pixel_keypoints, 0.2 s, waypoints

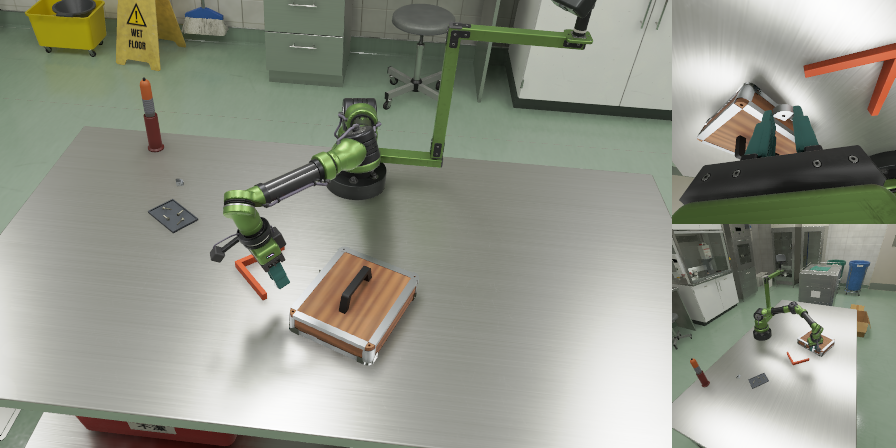R -124 114 1417, 29 69 66, -49 -49 72, 27. Camera 1092, 3 -77 -64

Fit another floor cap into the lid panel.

R436540483459604486453586484
